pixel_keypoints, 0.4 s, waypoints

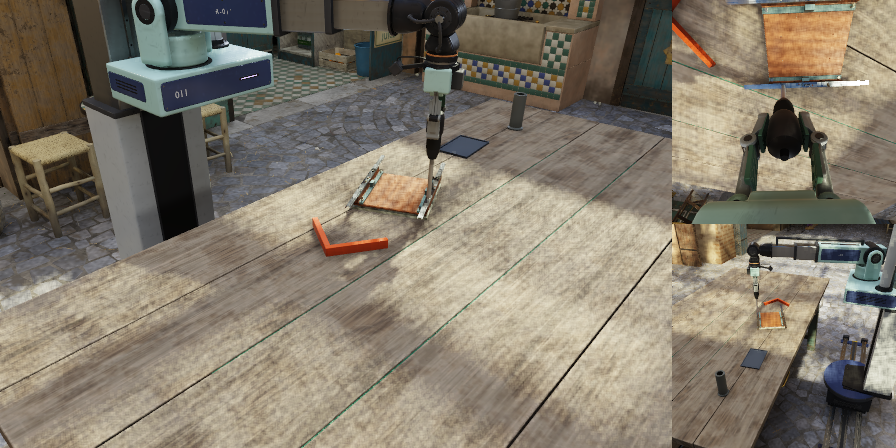R 211 -204 1174, 0 86 50, 32 -48 82, 37. Base. Camera 610, 0 -87 -50

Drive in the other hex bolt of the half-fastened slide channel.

R602275501596361515598357489 B500500500
